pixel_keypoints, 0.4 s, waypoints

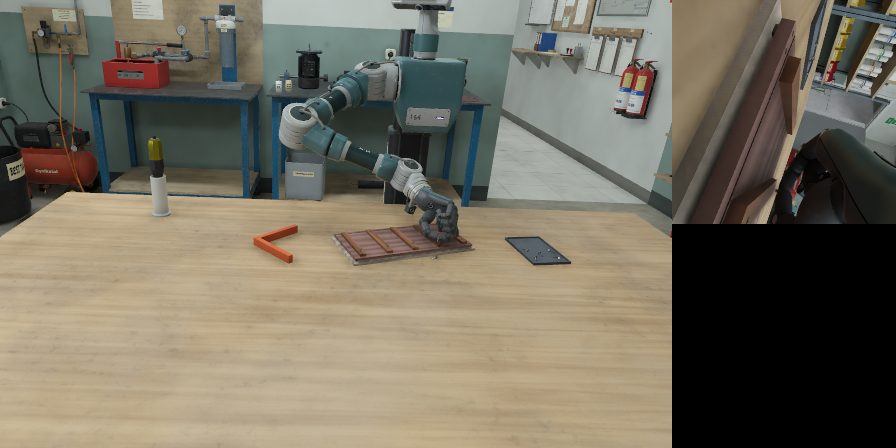R 248 39 1224, -22 75 -62, 97 13 -19, 0, tips 18 39 106, 19 52 108, 7 44 71, -10 41 63, -21 40 58. Base. Camera 527, 4 -92 -38

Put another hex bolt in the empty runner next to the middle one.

R604469501595522501606525500t500500500i500499498m500500499r500500499l500500500 B500500500
